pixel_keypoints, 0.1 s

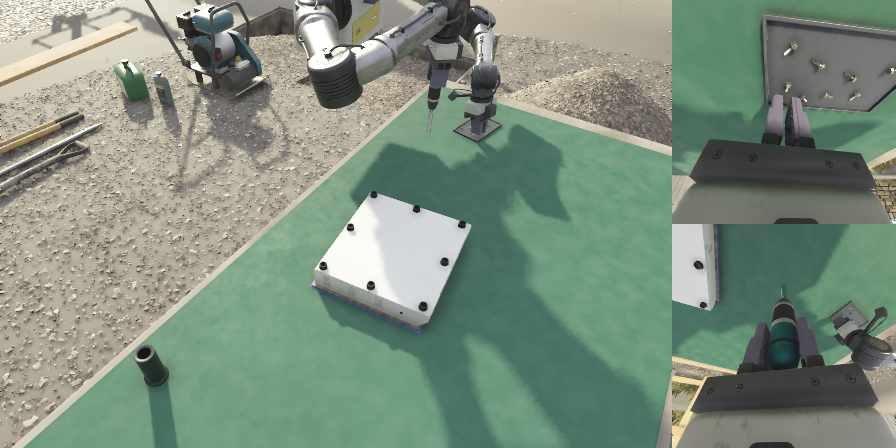R 256 -369 1173, 0 71 70, -6 -70 71, 31. L 465 -310 1509, 10 78 62, 78 -44 44, 8. Base. Camera 878, -1 -71 -70

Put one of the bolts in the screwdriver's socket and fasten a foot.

R607210499600284509598279490 L643311507643360508636366506 B500500500
